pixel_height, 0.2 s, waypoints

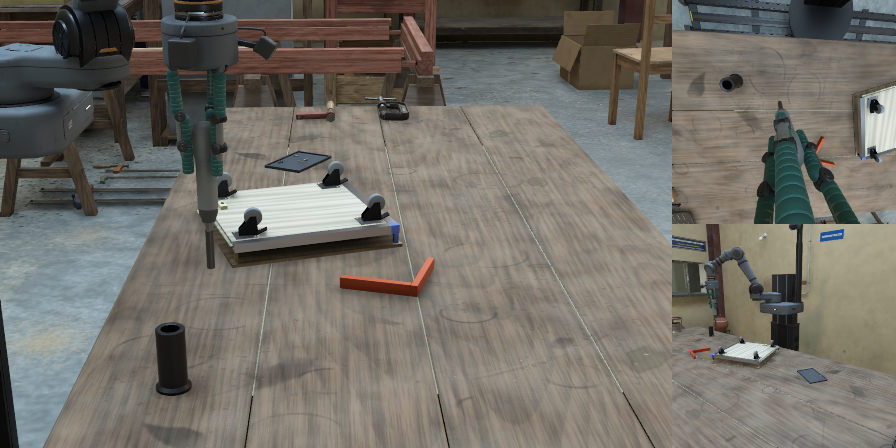R -183 376 1342, -1 100 2, -71 -2 71, 33. Base. Camera 649, 0 33 94, 100 1 0

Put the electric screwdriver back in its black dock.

R190165281500515500486 B500500500
